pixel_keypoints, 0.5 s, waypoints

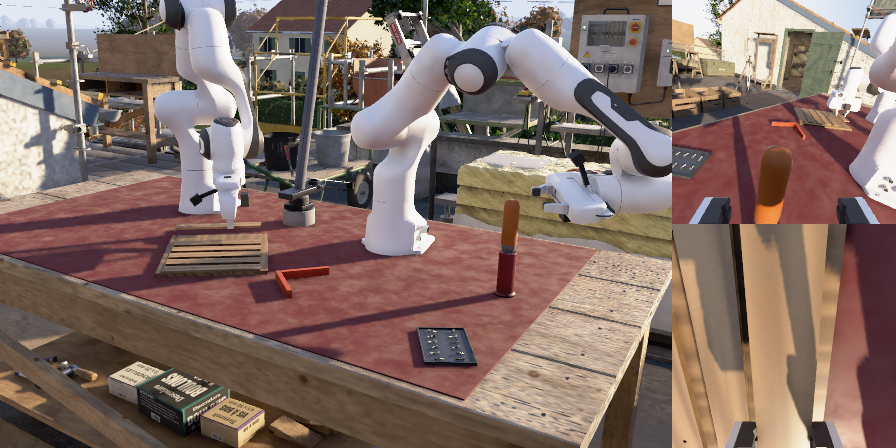R -293 -6 1883, 0 96 28, -10 -28 96, 33. L 457 -55 1486, -100 5 0, -3 -44 90, 70. Camera 1341, 1 -96 -28

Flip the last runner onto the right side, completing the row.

R393432500394496508395493492 L763498516704491511720509508
